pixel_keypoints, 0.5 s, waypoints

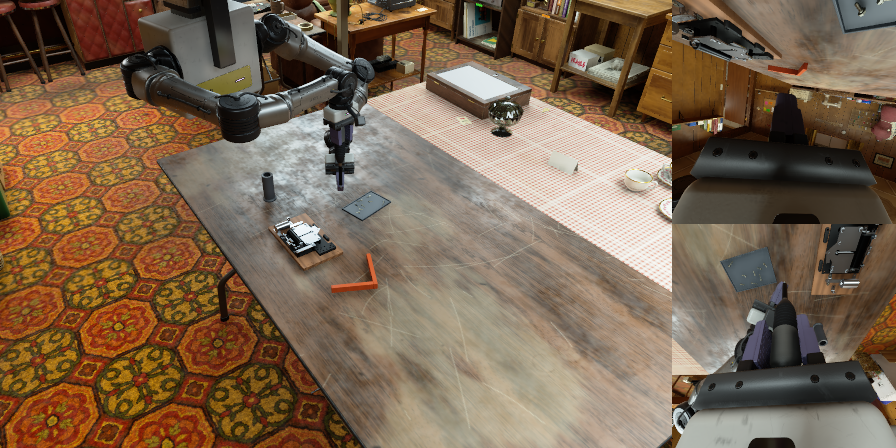R 17 -259 1587, 3 79 61, -74 43 -52, 32. L 15 -125 1724, 4 95 -30, 100 -4 2, 0. Base. Camera 1083, -2 -79 -62

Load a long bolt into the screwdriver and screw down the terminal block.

R503314499507369492500370506 L502391500507441500500442500 B500500500
